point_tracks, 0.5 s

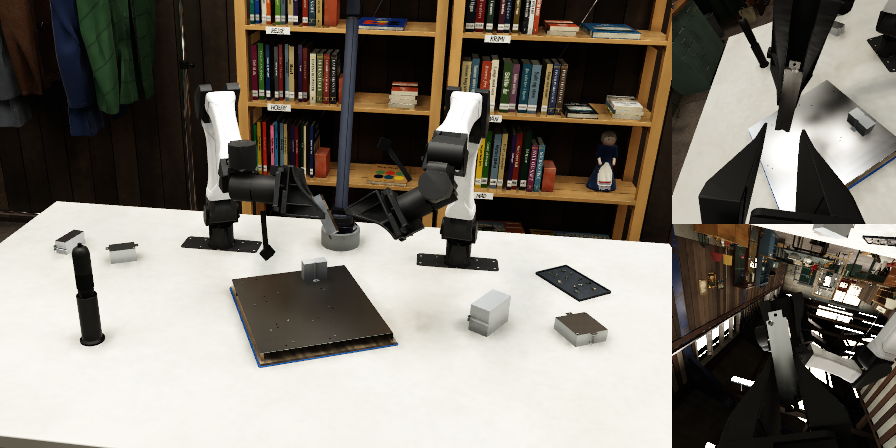R -29 -16 1433, 96 9 -28, 28 3 96, 19. L 33 -27 1416, -88 44 20, 26 7 96, 37. Camera 791, 2 -92 -40
0: (264.2, 209.9, 1.466)
1: (317.3, 214.4, 1.414)
2: (323.1, 215.2, 1.452)
10: (406.4, 182.0, 1.392)
11: (354.9, 210.6, 1.443)
12: (348.2, 208.0, 1.389)

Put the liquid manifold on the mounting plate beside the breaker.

0: (265.6, 208.2, 1.466)
1: (319.9, 211.6, 1.420)
2: (324.1, 212.8, 1.448)
10: (406.5, 182.0, 1.392)
11: (355.0, 210.6, 1.443)
12: (348.2, 208.0, 1.388)
